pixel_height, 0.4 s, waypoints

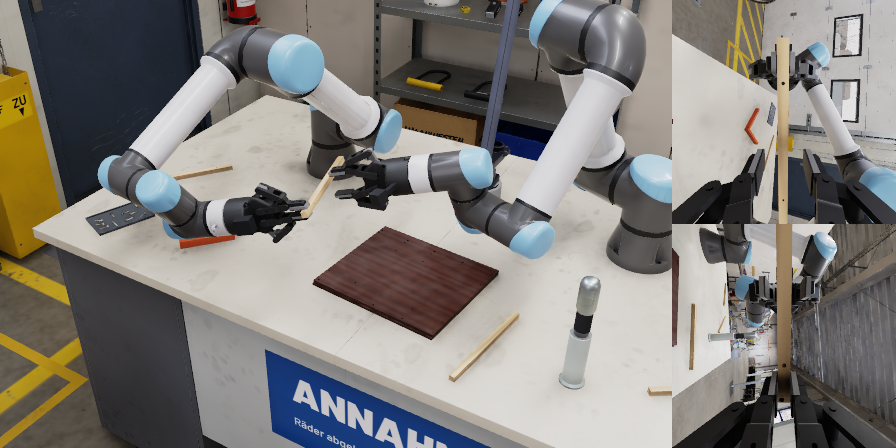R -89 783 1285, 92 -26 -29, -25 -97 8, 12. L 0 765 1362, -92 26 29, -25 -97 8, 42. Camera 1026, -1 54 84, 100 2 0

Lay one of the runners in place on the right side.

R297209244500500500489 L333183255500500500500
